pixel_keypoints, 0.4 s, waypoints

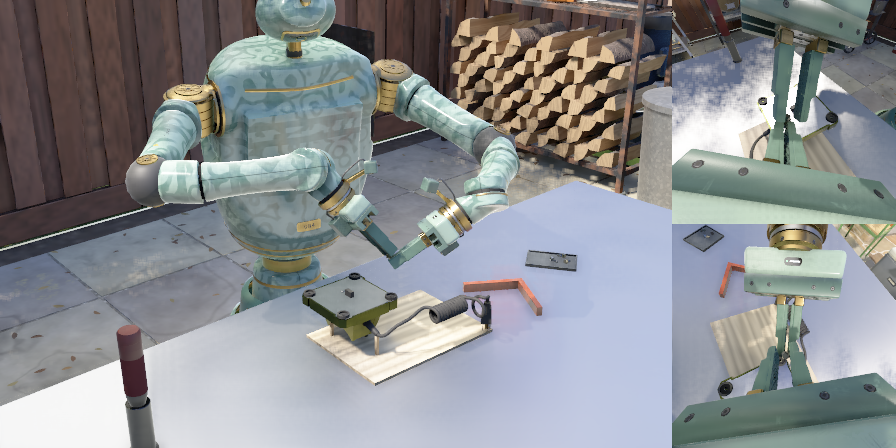R 96 45 1565, 69 69 24, 32 1 -95, 16. L 113 69 1569, -80 59 5, -4 -15 99, 4. Base. Camera 1623, -2 -92 -40

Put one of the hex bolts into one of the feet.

R506469500547535498552535502 L610497500558553498559555502 B500500500
